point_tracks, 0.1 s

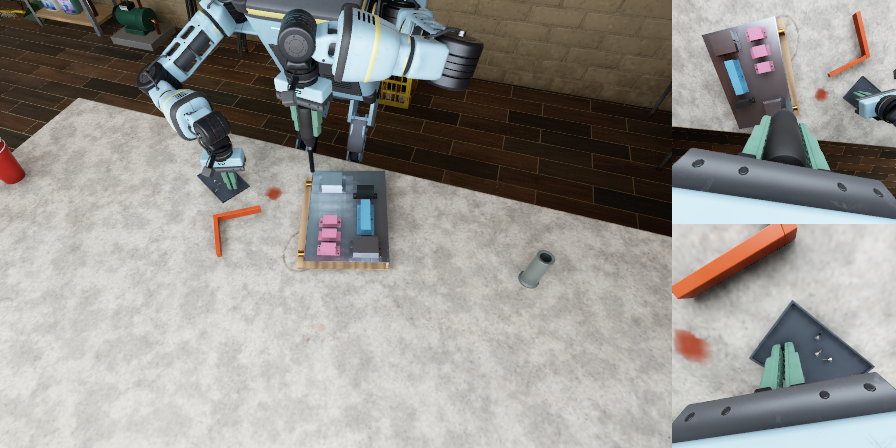R -309 -118 1143, 3 61 79, -100 5 1, 5. L -64 -220 869, 3 60 80, -89 -35 29, 37. Base. Camera 857, -3 -59 -81
0: (220.5, 153.0, 1.048)
1: (235.6, 183.1, 1.143)
2: (227.2, 183.5, 1.143)
10: (301.7, 78.3, 0.773)
11: (296.1, 122.7, 0.877)
12: (318.0, 129.5, 0.861)
base: (0.000, 0.000, 0.000)

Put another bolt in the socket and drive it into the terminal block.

0: (220.9, 153.3, 1.049)
1: (235.3, 183.3, 1.144)
2: (228.3, 183.7, 1.144)
10: (301.6, 77.8, 0.772)
11: (297.8, 122.8, 0.875)
12: (316.0, 128.5, 0.861)
